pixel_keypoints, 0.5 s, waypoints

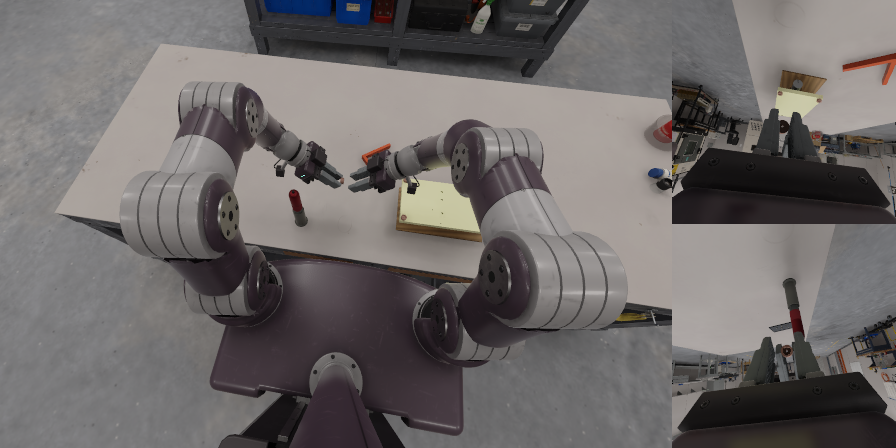R 54 -119 780, -71 18 68, -15 91 -40, 29. L 0 -125 786, 70 39 60, 16 -90 40, 17. Base. Camera 930, 0 -40 -92

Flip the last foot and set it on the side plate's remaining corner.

R546416507 L467400500500429496498438504
